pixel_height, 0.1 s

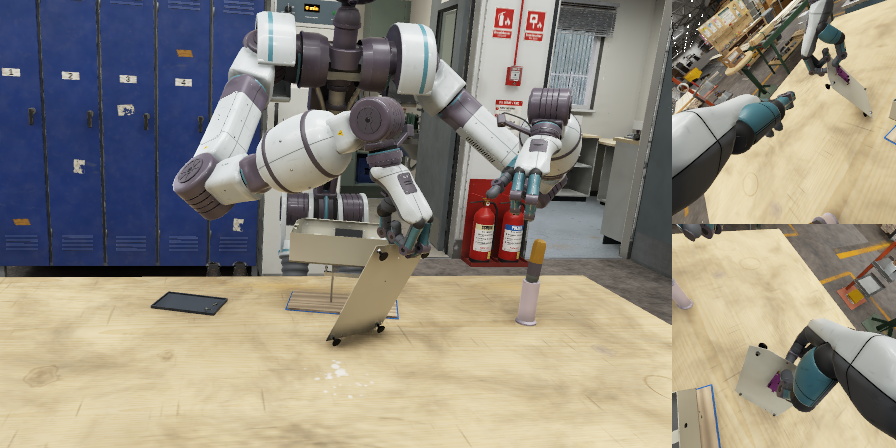R 133 316 1115, -17 92 34, 65 37 -67, 0, tips 24 50 133, 26 77 136, 9 54 90. L 407 258 1225, 0 100 0, 34 0 94, 0, tips 83 -118 99, 33 -101 130, 7 -105 137. Base. Camera 532, 2 24 97, 100 -6 0

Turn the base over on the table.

R393249213500500500500t501503498i501493497m500501500 L521214274t500500500i500500500m500500500 B500500500
